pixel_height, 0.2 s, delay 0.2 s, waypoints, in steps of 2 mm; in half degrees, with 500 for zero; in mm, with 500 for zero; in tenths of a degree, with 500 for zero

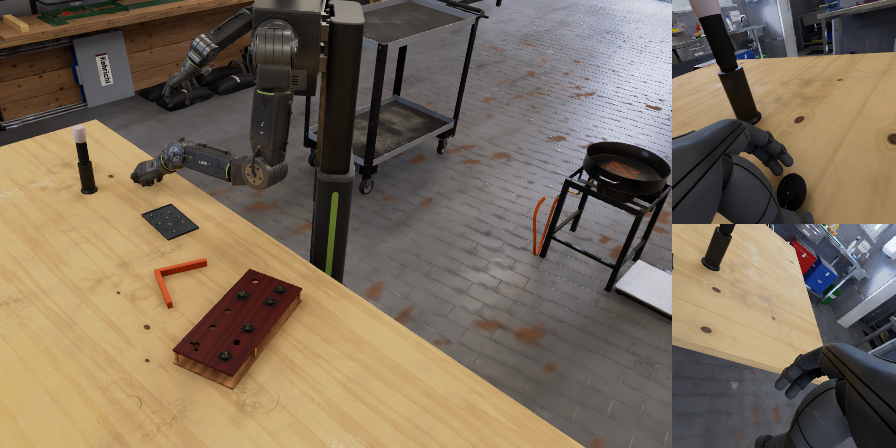R -455 886 1923, 0 100 0, -96 0 -29, 42, tips 12 12 104, 20 67 105, 5 67 105, -8 34 55, -18 33 50. L -493 1010 1626, -17 87 46, 97 8 21, 42, tips 13 -12 104, 20 -66 105, 5 -67 105, -8 -34 55, -18 -33 50. Base. Camera 1787, 4 57 82, 100 -8 0

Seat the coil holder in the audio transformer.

R178101451500500500499t500500500i500500500m500500500r500500500l500501499 L148180386500501500499t500500500i500500500m500500500r500500500l500500500 B500500499
